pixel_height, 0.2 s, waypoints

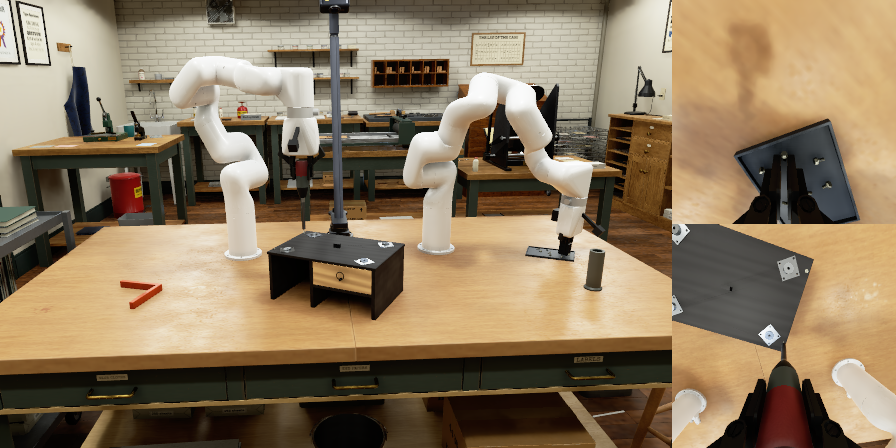R -101 262 1473, -1 100 -2, -99 0 16, 36. L 745 556 1634, -5 100 5, -74 0 -68, 6. Camera 585, 0 27 96, 100 1 0

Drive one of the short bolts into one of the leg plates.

R300170323501500500464 L565247027500500500495
